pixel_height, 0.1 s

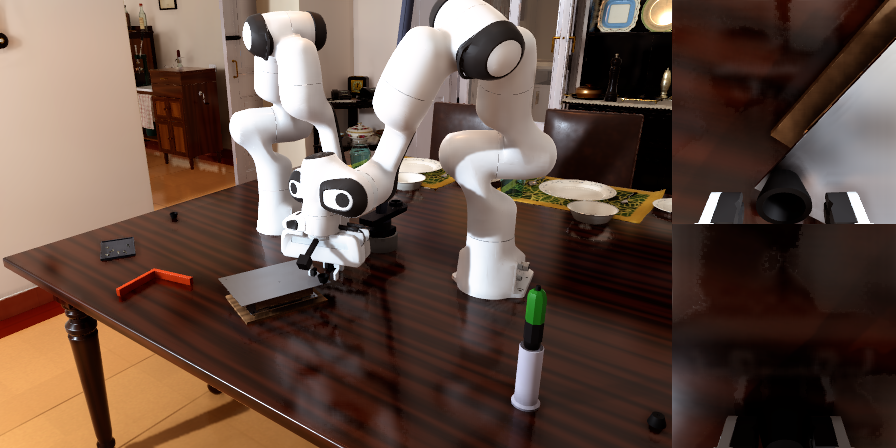R -22 616 1355, 0 100 0, 92 0 -40, 26. L -44 558 1182, 0 100 0, -92 0 40, 42. Camera 632, -1 35 94, 100 2 0

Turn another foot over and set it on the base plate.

R332257036501500500497 L322264096500500500500
